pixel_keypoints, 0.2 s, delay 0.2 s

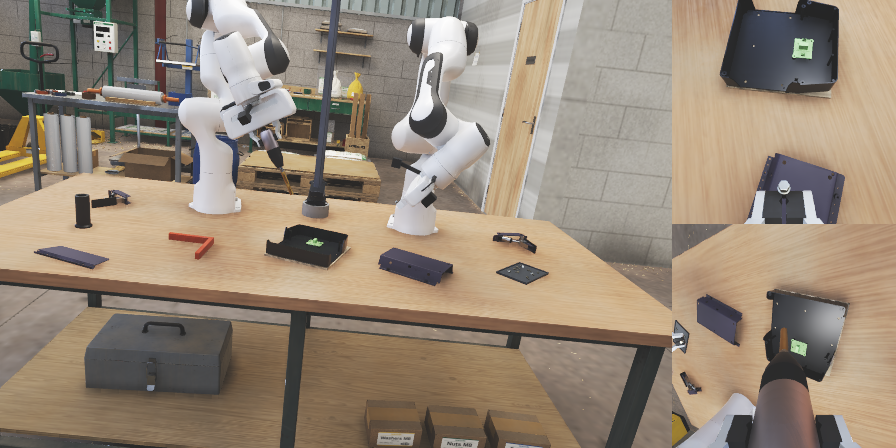R -181 -229 1330, 37 91 16, -90 31 32, 37. L 182 -57 1371, -70 62 36, 24 -27 93, 2. Camera 527, 10 -95 -30

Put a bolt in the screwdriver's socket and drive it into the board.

R442311505469366504455377502 L597425500565465503564470497
